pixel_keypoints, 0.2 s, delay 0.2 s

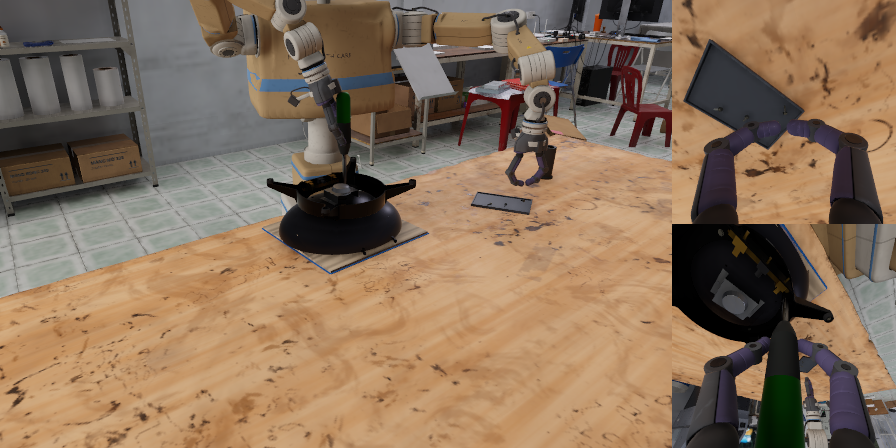R 17 -208 1214, 38 85 36, 14 -43 89, 26, tips 0 -22 146, 0 21 146. L 502 -101 1348, 0 90 43, 96 -13 26, 6, tips 0 11 130, 0 -11 131. Base. Camera 542, 0 -90 -43

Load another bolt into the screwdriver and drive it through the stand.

R486301501505374507507369496t500528487i500461478 L693377500691441501681443499t500500500i500500500 B500500500
